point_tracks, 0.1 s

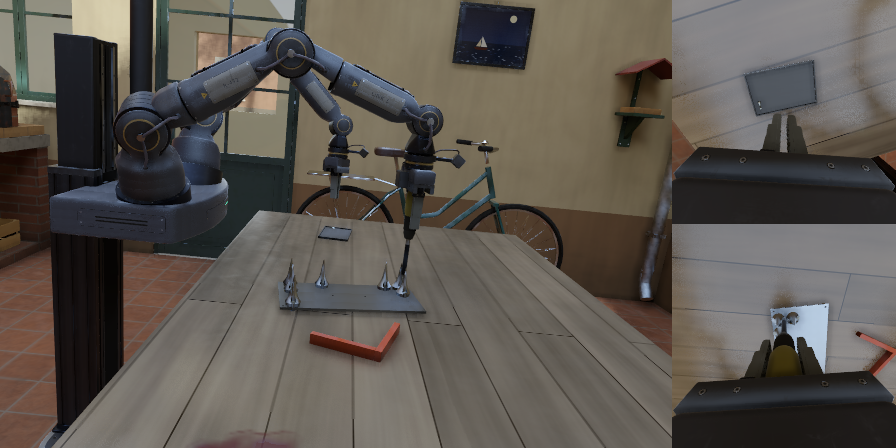R 171 -6 1127, -9 97 23, 14 24 -96, 35. L -5 -96 1643, -9 99 11, -38 7 -92, 8. Base. Camera 415, 9 -97 -23
0: (417.3, 167.6, 1.099)
1: (407.3, 217.7, 1.154)
2: (414.2, 223.4, 1.101)
10: (336.9, 157.1, 1.629)
11: (331.9, 193.8, 1.630)
12: (335.1, 193.7, 1.655)
base: (0.000, 0.000, 0.000)

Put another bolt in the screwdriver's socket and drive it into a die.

0: (417.1, 169.0, 1.101)
1: (409.2, 220.7, 1.139)
2: (411.7, 222.9, 1.119)
10: (334.4, 166.2, 1.661)
11: (330.0, 202.3, 1.670)
12: (332.0, 201.2, 1.697)
